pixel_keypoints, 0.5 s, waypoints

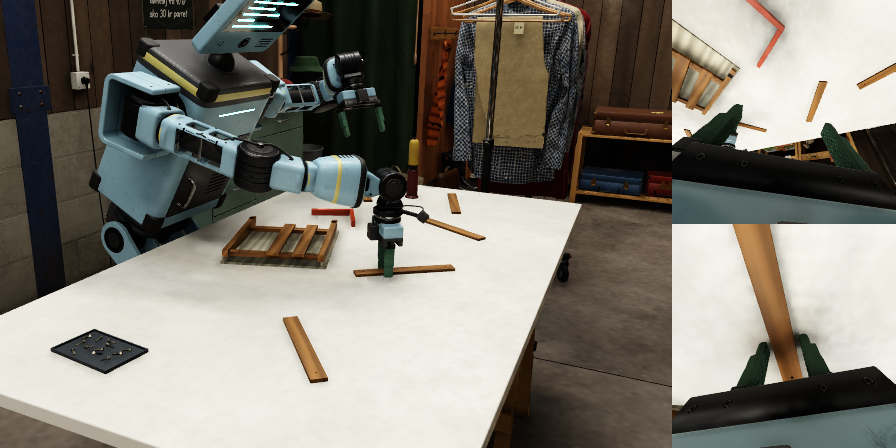R 119 107 1580, -2 96 29, 20 28 -94, 43. L 86 -283 1964, 23 97 -7, 89 -19 41, 110. Base. Camera 1328, 2 -96 -29

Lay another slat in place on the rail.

R550494500546562488549567512 L518302500 B500500500
